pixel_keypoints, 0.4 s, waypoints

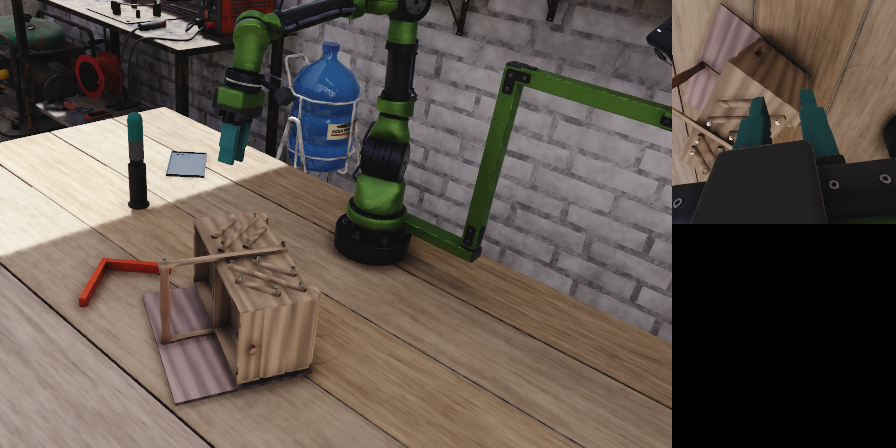R -190 -125 1117, -22 92 32, 29 -25 92, 29. Camera 708, 12 -87 -49

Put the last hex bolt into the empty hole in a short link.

R394294558372386557393387548
